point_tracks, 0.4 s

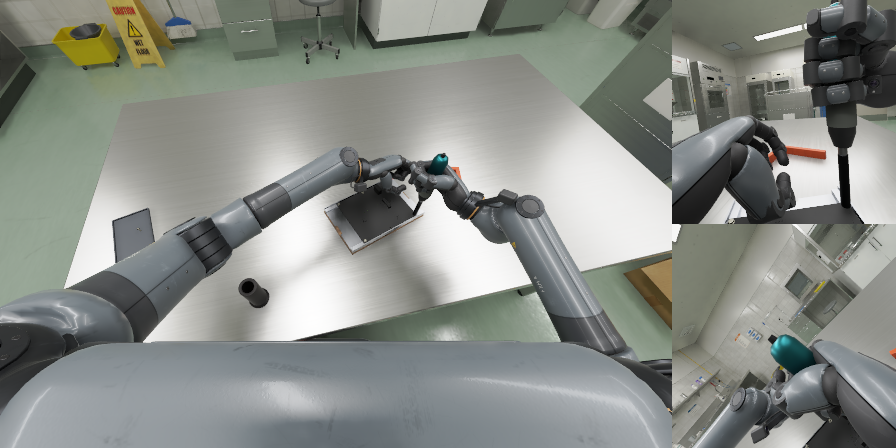R 154 -107 556, -100 -4 2, 4 -88 48, 0, tips 38 59 105, 24 38 69, 6 37 69, -13 33 63. L 200 -106 701, 68 53 51, -65 76 9, 1, tips 18 -34 107, 25 -59 109, 6 -44 75, -13 -40 67. Base. Head 0 60. Camera 613, 0 -50 -87
0: (459.6, 176.6, 0.554)
1: (405.2, 178.3, 0.552)
2: (404.4, 171.2, 0.561)
3: (0.038, 0.059, 0.105)
4: (0.024, 0.038, 0.069)
5: (0.006, 0.037, 0.069)
6: (-0.013, 0.033, 0.063)
10: (381.6, 156.4, 0.640)
11: (404.6, 187.7, 0.702)
12: (409.6, 181.9, 0.700)
13: (0.018, -0.034, 0.107)
14: (0.025, -0.059, 0.109)
15: (0.006, -0.044, 0.075)
16: (-0.013, -0.040, 0.067)
base: (0.000, 0.000, 0.000)
head: (-0.002, 1.046)

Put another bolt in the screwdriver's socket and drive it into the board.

0: (458.5, 178.3, 0.559)
1: (404.8, 179.4, 0.555)
2: (404.0, 172.4, 0.565)
3: (0.037, 0.061, 0.104)
4: (0.024, 0.047, 0.057)
5: (0.007, 0.044, 0.059)
6: (-0.013, 0.043, 0.055)
10: (381.7, 156.4, 0.641)
11: (404.6, 187.7, 0.702)
12: (409.6, 181.9, 0.700)
15: (0.006, -0.044, 0.074)
16: (-0.013, -0.040, 0.066)
head: (-0.004, 1.046)
